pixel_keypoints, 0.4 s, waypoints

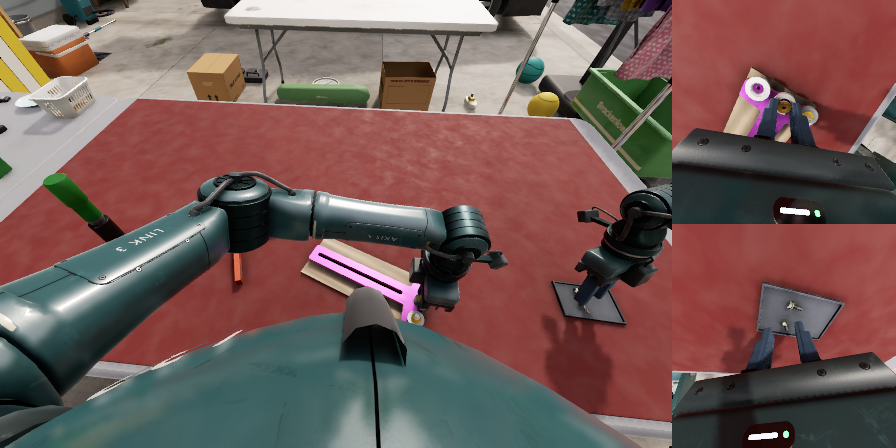R 501 139 545, 8 79 61, 95 -25 20, 30. L 172 143 540, 0 63 78, -18 77 -61, 18. Base. Camera 1313, 0 -63 -78

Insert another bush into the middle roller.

L605562508587619511586599501 B500500500
